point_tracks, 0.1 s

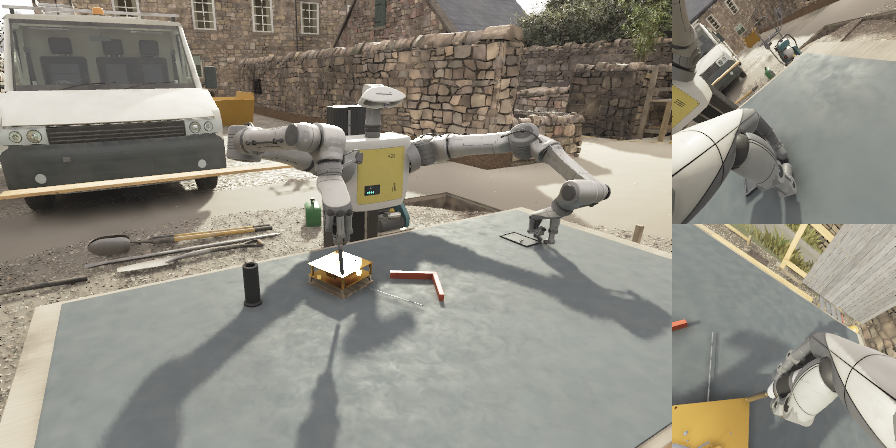R 6 31 1011, -6 87 49, 24 49 -84, 20, tips 15 28 133, 27 64 135, 8 63 135, -12 47 61. L 713 61 1436, 1 94 34, 37 31 -88, 1, tips 18 -38 122, 19 -63 124, 7 -47 80, -11 -43 71. Base. Camera 549, -1 -94 -33
0: (340.8, 190.7, 0.952)
1: (335.6, 231.5, 1.027)
2: (339.6, 239.8, 0.994)
3: (0.015, 0.028, 0.133)
4: (0.027, 0.064, 0.135)
5: (0.008, 0.063, 0.135)
6: (-0.012, 0.047, 0.061)
10: (547.0, 207.6, 1.396)
11: (543.7, 241.8, 1.427)
12: (538.8, 239.7, 1.445)
13: (0.018, -0.038, 0.122)
14: (0.019, -0.063, 0.124)
15: (0.007, -0.047, 0.080)
16: (-0.011, -0.043, 0.071)
base: (0.000, 0.000, 0.000)

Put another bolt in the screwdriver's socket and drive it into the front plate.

0: (341.1, 190.8, 0.954)
1: (336.3, 233.2, 1.022)
2: (338.8, 238.4, 1.001)
3: (0.006, 0.054, 0.125)
4: (0.023, 0.049, 0.129)
5: (0.007, 0.055, 0.131)
6: (-0.011, 0.046, 0.060)
10: (546.7, 207.7, 1.396)
11: (543.5, 241.9, 1.426)
12: (538.5, 239.8, 1.445)
13: (0.018, -0.039, 0.122)
14: (0.018, -0.064, 0.124)
